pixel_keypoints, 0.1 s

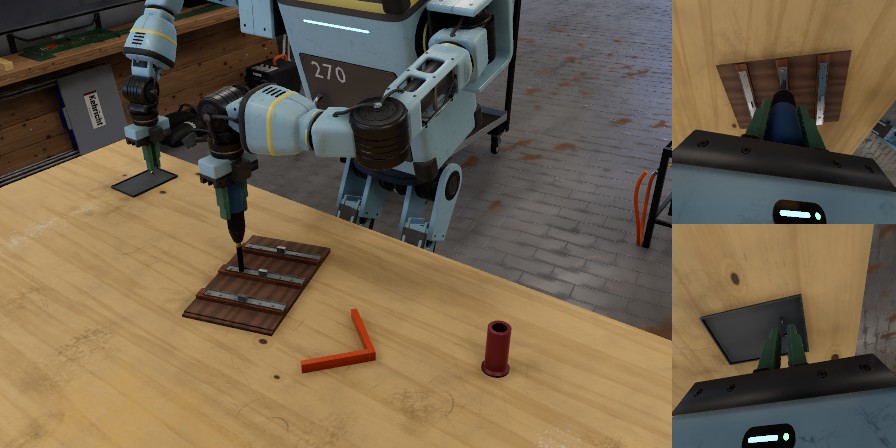R -491 -160 1918, 3 87 50, 62 -41 67, 10. L -202 -30 1411, 2 86 50, 63 -40 66, 35. Base. Camera 836, -3 -87 -50

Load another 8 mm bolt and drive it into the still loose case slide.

R311347500315412501321408499 L392392500402472492393478508
